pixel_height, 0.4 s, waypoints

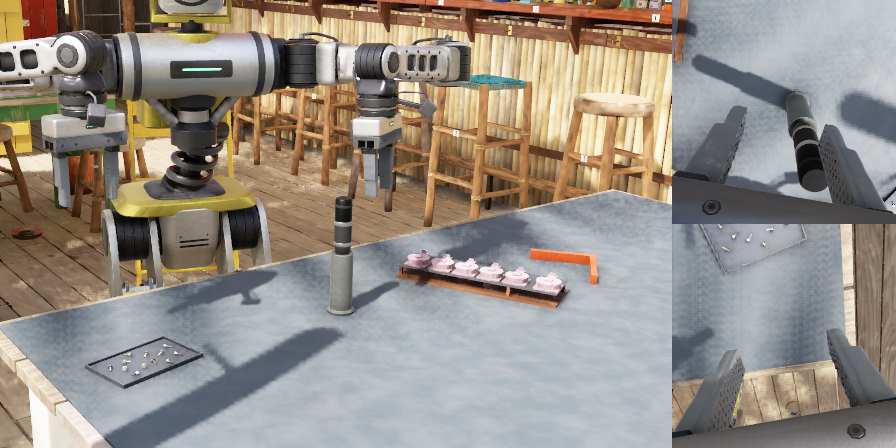R -362 343 1274, 0 100 0, -76 0 -65, 64. L 82 364 1455, 5 100 -4, -40 -1 -92, 56. Base. Camera 589, 1 29 96, 100 -2 0

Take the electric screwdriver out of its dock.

R088192247 L344176242504499506500 B500500500
